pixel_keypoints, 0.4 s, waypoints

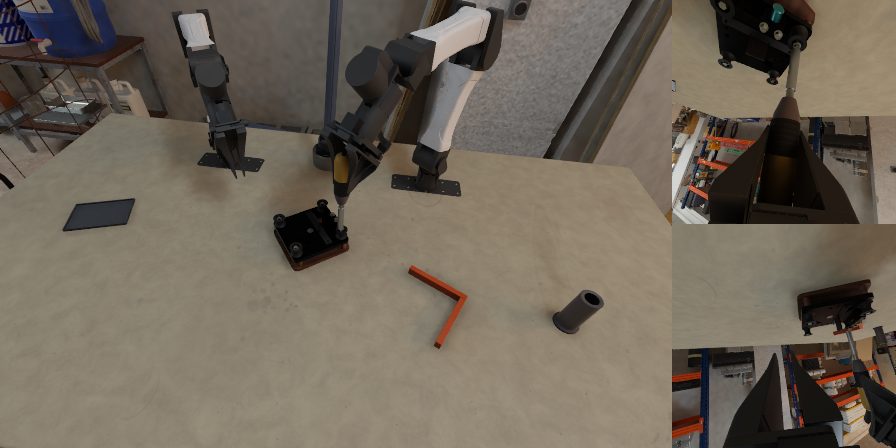R -230 -122 778, 33 94 -3, 90 -30 33, 16. L 16 -80 658, -53 83 15, 69 53 -49, 34. Camera 618, 1 -69 -73

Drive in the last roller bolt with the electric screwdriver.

R387352500 L540361500514447504500432496
